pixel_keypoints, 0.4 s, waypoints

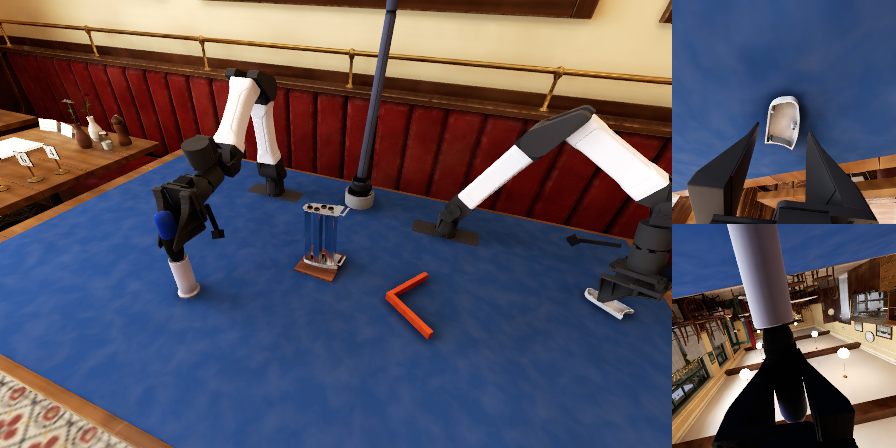R -343 42 629, -26 69 -68, 97 18 -18, 34. L 648 164 724, 9 92 38, 87 -25 42, 62. Camera 560, 4 -81 -58

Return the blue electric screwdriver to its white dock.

R366473503325527501344532504 L782534500
